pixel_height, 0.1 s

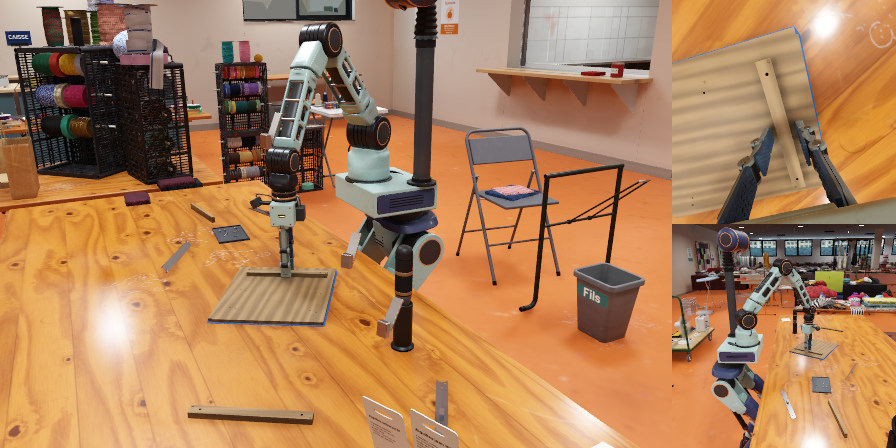R -137 584 1433, 0 100 0, 9 0 100, 38. Base. Camera 620, -1 31 95, 100 2 0

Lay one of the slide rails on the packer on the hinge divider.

R286260050500501500500 B500500500
